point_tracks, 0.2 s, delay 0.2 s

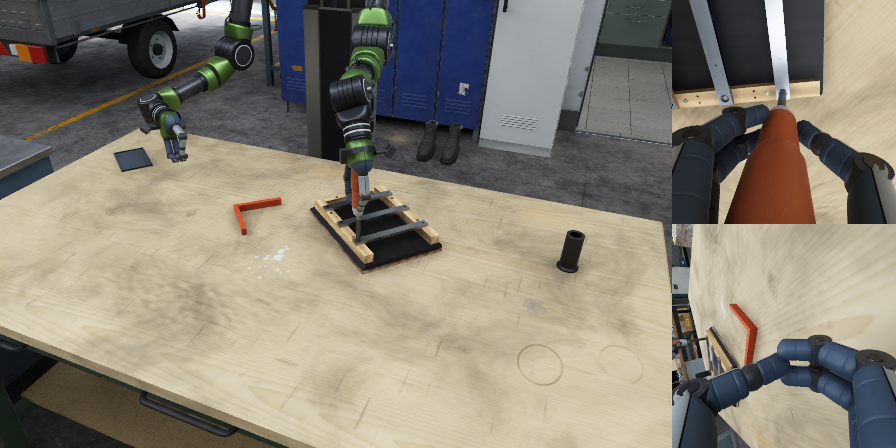R -440 -188 1574, 41 88 -25, -47 43 77, 0, tips 0 -4 129, 12 4 130, -12 3 130. L 50 -50 1231, 1 85 53, 25 51 -82, 19, tips 0 16 144, 12 -20 146, -12 -19 146. Base. Camera 764, 0 -85 -53
0: (168.2, 122.7, 1.604)
1: (182.9, 155.7, 1.567)
2: (181.1, 159.3, 1.582)
3: (0.000, -0.004, 0.129)
4: (0.012, 0.004, 0.130)
5: (-0.012, 0.003, 0.130)
10: (358.2, 151.9, 1.168)
11: (359.8, 205.1, 1.215)
12: (354.8, 196.9, 1.247)
13: (0.000, 0.016, 0.144)
14: (0.012, -0.020, 0.146)
15: (-0.012, -0.019, 0.146)
base: (0.000, 0.000, 0.000)

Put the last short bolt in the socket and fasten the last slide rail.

0: (168.0, 122.8, 1.604)
1: (182.7, 155.8, 1.567)
2: (180.9, 159.4, 1.582)
3: (0.000, -0.004, 0.128)
4: (0.012, 0.003, 0.130)
10: (358.2, 157.8, 1.176)
11: (358.7, 208.8, 1.230)
12: (355.7, 203.7, 1.250)
13: (0.000, -0.004, 0.135)
14: (0.012, -0.001, 0.138)
15: (-0.012, -0.001, 0.140)
